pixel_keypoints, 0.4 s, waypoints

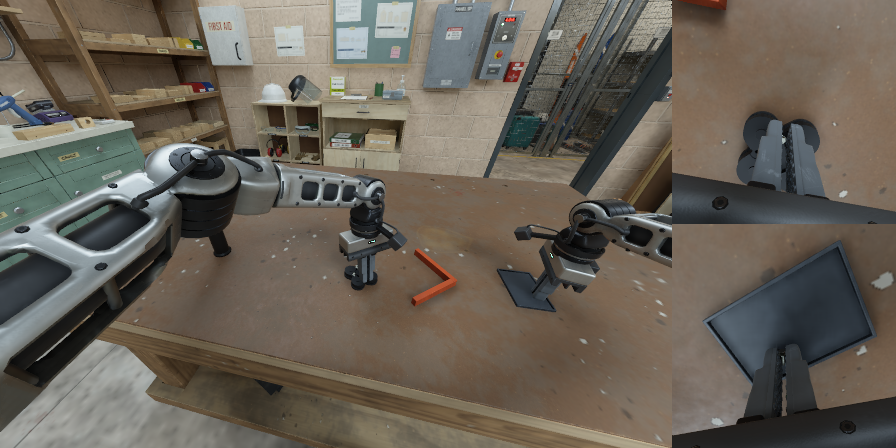R 470 158 518, 0 82 57, 44 -51 73, 6. L 72 122 536, 6 89 45, -91 24 -34, 6. Base. Camera 441, 0 -82 -57

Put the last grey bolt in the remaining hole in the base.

R727542504697604508696595498 L529509501525576503533573498 B500500500
